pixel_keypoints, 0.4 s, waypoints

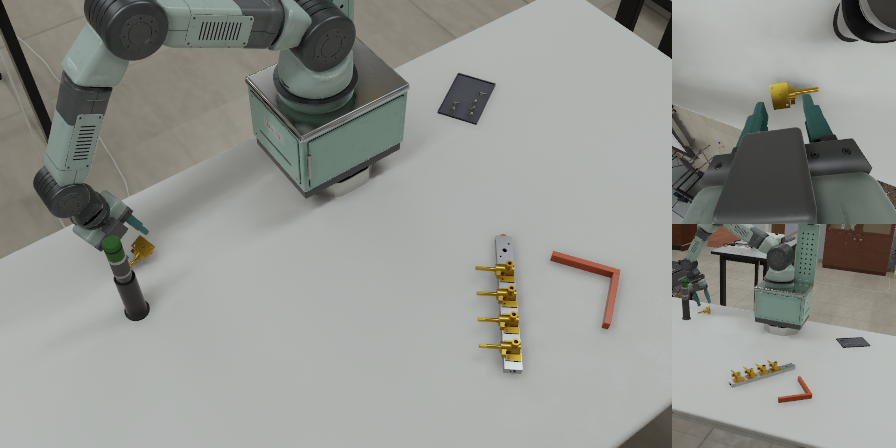R -399 33 1506, 29 40 87, -58 79 -17, 51. Camera 1276, 0 -61 -79

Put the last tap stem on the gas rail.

R271496518314513516293553517
